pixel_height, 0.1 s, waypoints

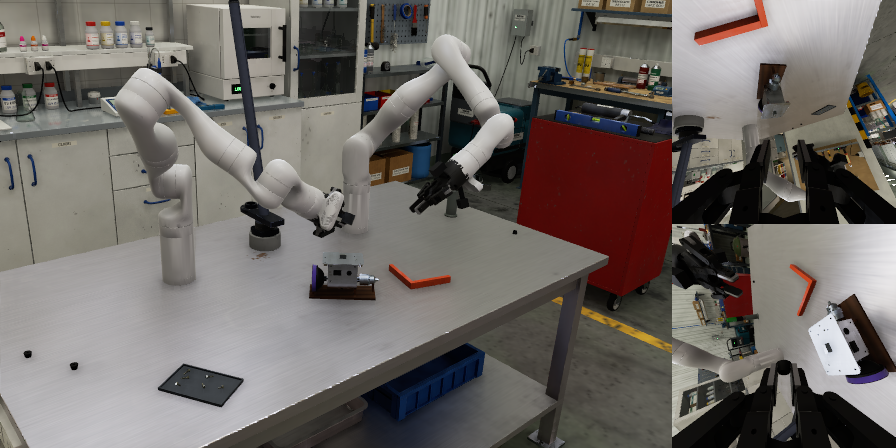R 28 564 1495, 46 51 73, -34 86 -39, 14. L 248 561 1611, -71 61 -35, 27 -22 -94, 31. Camera 804, 1 36 93, 100 -4 0

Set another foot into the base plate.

R336221229495497520486 L430205229509496492500
